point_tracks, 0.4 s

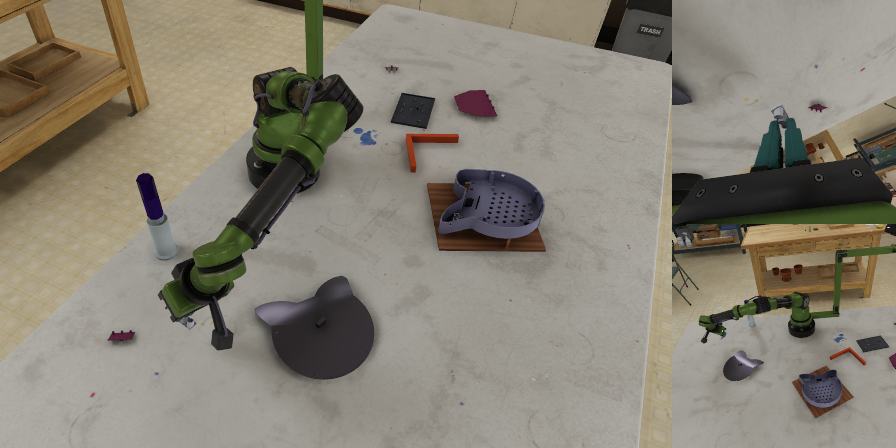R -253 140 886, -45 41 79, -72 35 -60, 10. Camera 811, 1 -71 -70
0: (200.0, 284.5, 0.791)
1: (189.4, 304.1, 0.895)
2: (173.1, 312.2, 0.877)

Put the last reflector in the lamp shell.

0: (225.7, 265.3, 0.805)
1: (211.1, 291.2, 0.905)
2: (199.8, 301.7, 0.887)
